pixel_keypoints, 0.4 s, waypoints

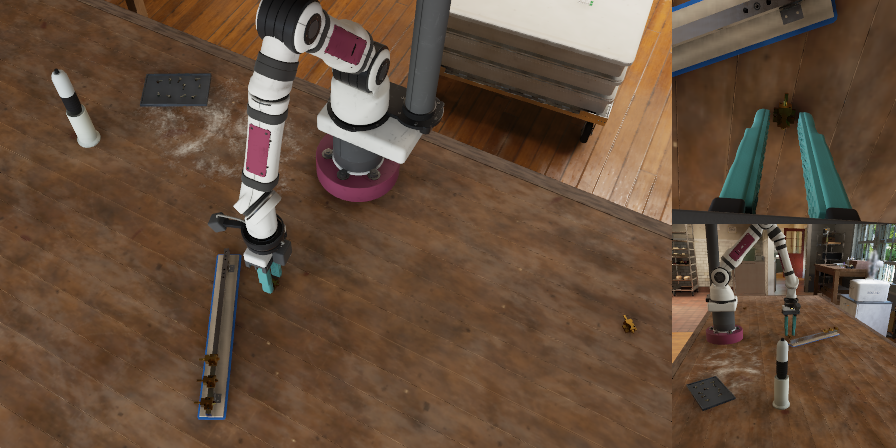R -116 99 1211, 1 54 84, 39 -77 50, 25. Camera 1848, -1 -55 -84

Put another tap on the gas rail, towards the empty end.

R429530502430596502441566502
